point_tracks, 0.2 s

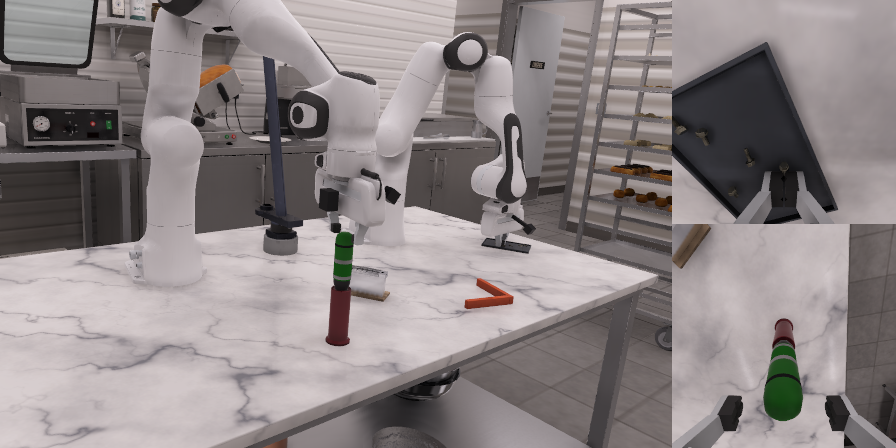R 19 14 1069, -6 97 25, 48 25 -84, 70. L 537 60 1870, -6 97 25, -73 12 -67, 2. Camera 1257, 6 -97 -25
0: (349.7, 167.0, 1.039)
1: (333.7, 224.7, 1.107)
2: (357.5, 237.2, 1.031)
10: (504.5, 205.4, 1.840)
11: (497.9, 241.8, 1.862)
12: (501.5, 240.8, 1.877)

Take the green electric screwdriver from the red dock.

0: (348.5, 179.5, 1.045)
1: (332.7, 236.2, 1.112)
2: (356.4, 249.3, 1.037)
10: (504.5, 205.5, 1.840)
11: (498.0, 241.8, 1.863)
12: (501.3, 240.9, 1.876)
